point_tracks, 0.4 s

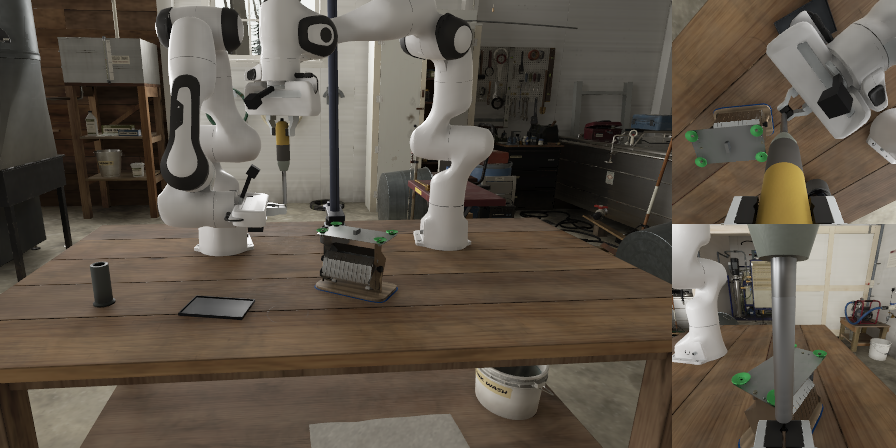R -132 -35 1121, 100 -1 10, 9 27 -96, 2. L -124 -217 1072, 0 97 26, -83 -15 54, 32. Camera 473, 1 -96 -27
0: (230.4, 208.6, 1.110)
1: (280.7, 207.3, 1.132)
2: (280.6, 209.5, 1.111)
10: (279.8, 75.3, 1.041)
11: (273.1, 129.2, 1.086)
12: (290.1, 130.0, 1.058)

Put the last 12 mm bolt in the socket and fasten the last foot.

0: (229.7, 201.6, 1.104)
1: (280.0, 206.6, 1.131)
2: (279.8, 208.8, 1.109)
10: (280.3, 74.6, 1.039)
11: (279.5, 128.6, 1.080)
12: (284.1, 129.1, 1.064)
